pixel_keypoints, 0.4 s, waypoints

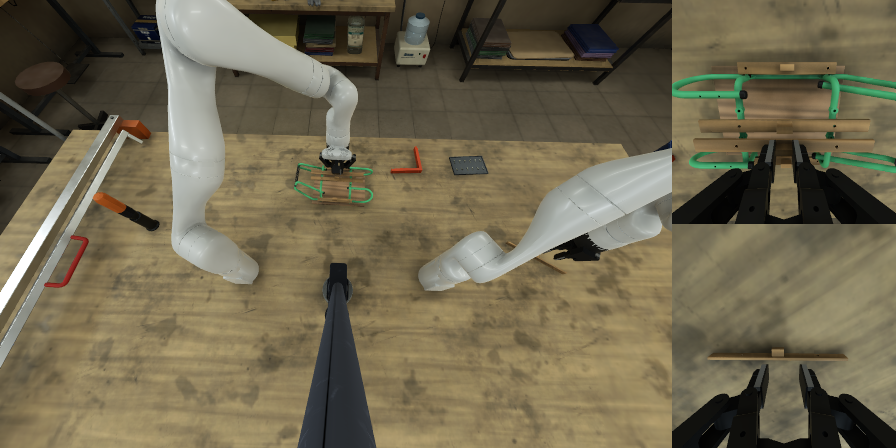R 735 95 752, 0 41 91, 83 52 -23, 34. L 6 -208 845, 0 41 91, -100 -6 2, 17. Camera 803, 0 -41 -91

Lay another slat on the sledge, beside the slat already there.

R753522500 L501386512498419511504419511
